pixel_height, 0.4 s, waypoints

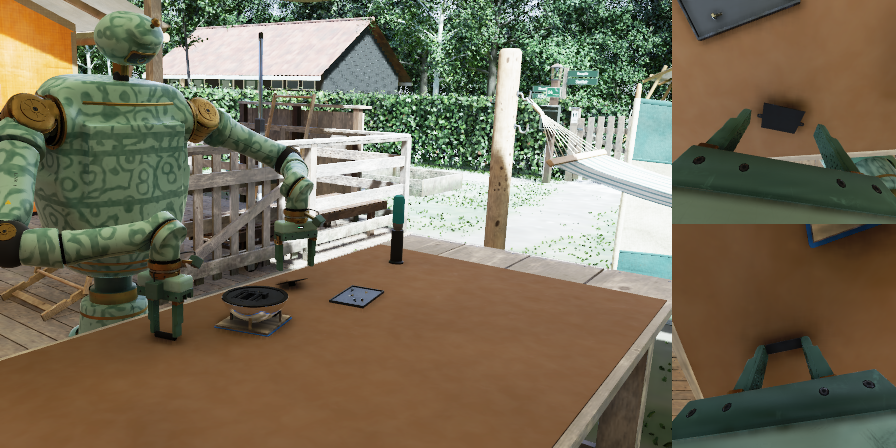R -349 499 1261, -1 100 -1, 92 0 -40, 47. L -97 452 1645, 0 100 0, -82 0 -57, 88. Base. Camera 522, 1 20 98, 100 -3 0

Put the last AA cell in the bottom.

R165322035501500500483 L295263070 B500500500
